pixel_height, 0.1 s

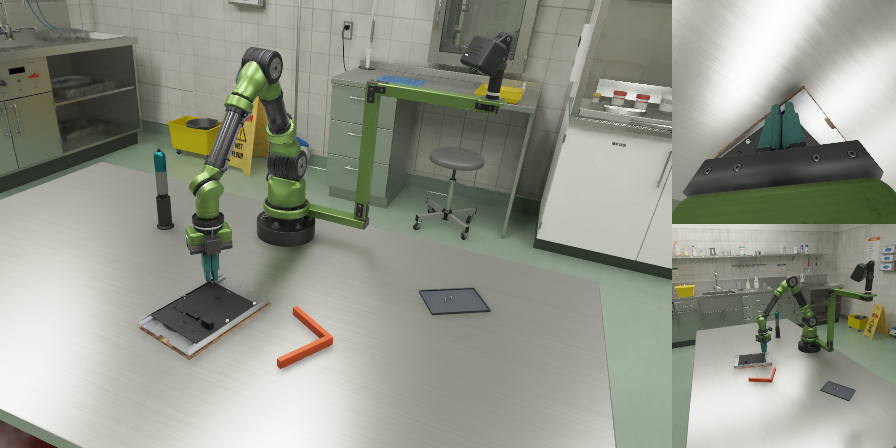R -250 661 1029, 0 100 0, 90 0 43, 6. Camera 703, 3 44 90, 100 -7 0

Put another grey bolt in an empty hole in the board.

R210272044500500500498
